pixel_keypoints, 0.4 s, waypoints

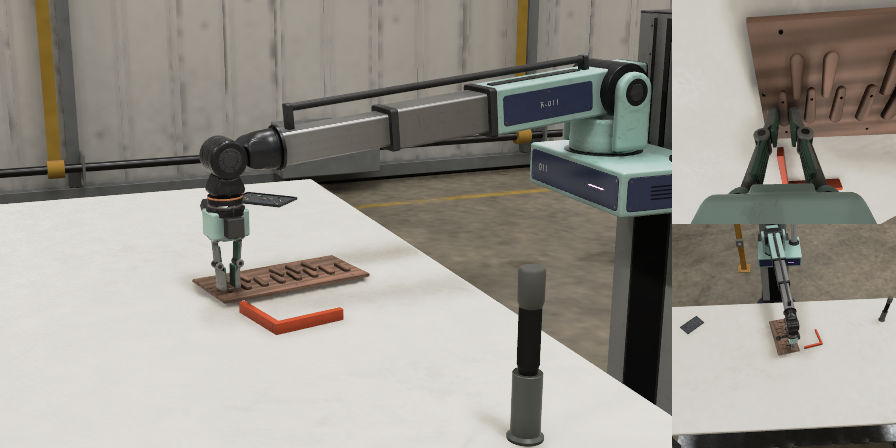R -195 103 1839, 1 97 26, 87 -13 47, 13. Base. Camera 601, -1 -97 -26

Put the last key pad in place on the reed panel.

R390492501388588502398586499 B500500500
